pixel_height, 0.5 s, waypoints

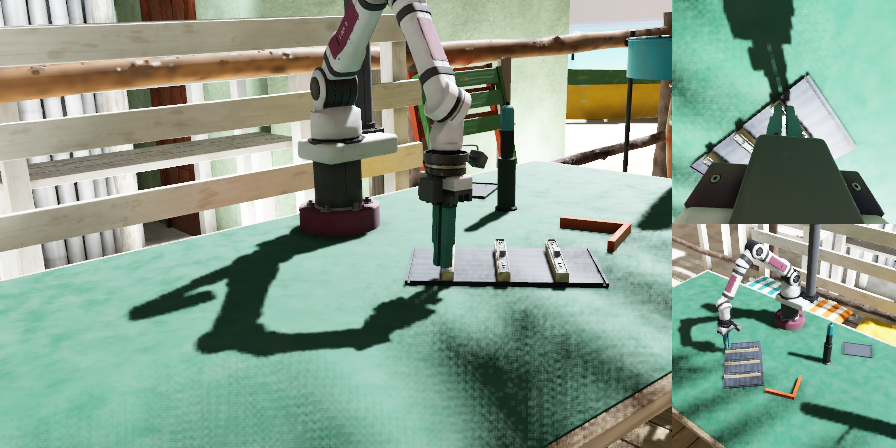R 152 356 1066, -4 100 -2, -59 -1 81, 5. Camera 396, -1 26 96, 100 5 0

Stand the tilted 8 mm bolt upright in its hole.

R444256042488500517501
